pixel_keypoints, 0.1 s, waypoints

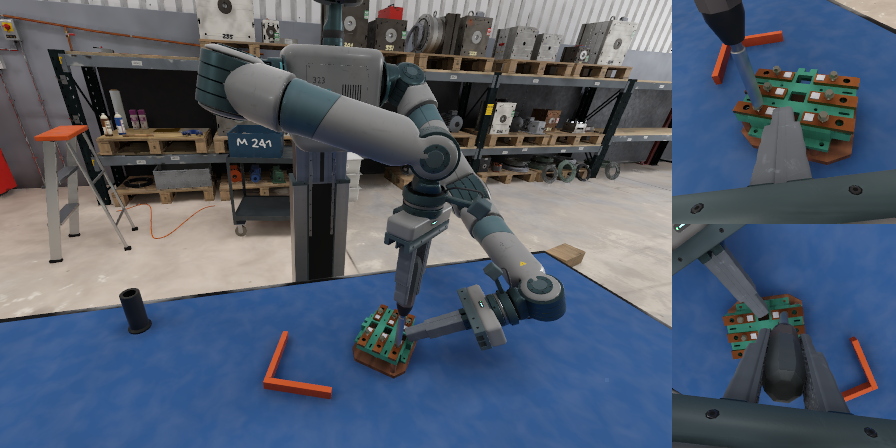R 133 126 566, -4 90 44, -70 29 -65, 31. L 163 234 648, -89 37 27, 10 -42 90, 0. Base. Camera 551, 4 -90 -44

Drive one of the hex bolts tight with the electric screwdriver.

R579521507575597500563612511 L630640505574659506575670506 B500500500
